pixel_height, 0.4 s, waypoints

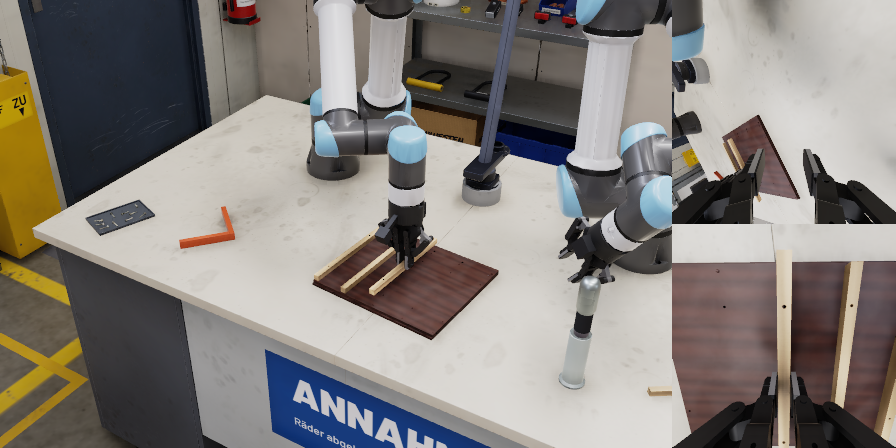R 131 959 1374, 1 100 0, -78 1 62, 12. L 443 874 1218, -30 81 50, 26 58 -77, 42. Camera 1026, -1 54 84, 100 2 0

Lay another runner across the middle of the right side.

R403262051500499501489 L622275139484495497500
